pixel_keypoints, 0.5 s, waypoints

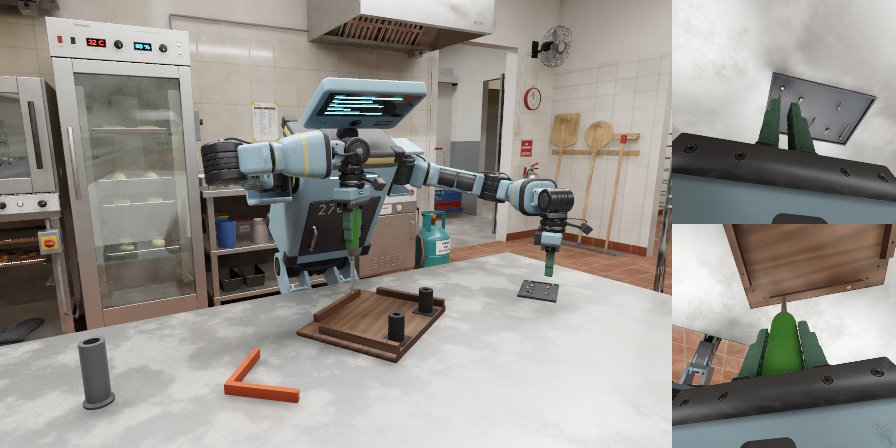R 42 25 1081, 1 98 18, -49 16 -86, 34. L 620 138 1226, 1 98 19, -50 17 -85, 11. Base. Camera 421, -1 -98 -19

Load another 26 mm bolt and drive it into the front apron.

R515445501519513497512518505 L714509500710571497711566503 B500500500
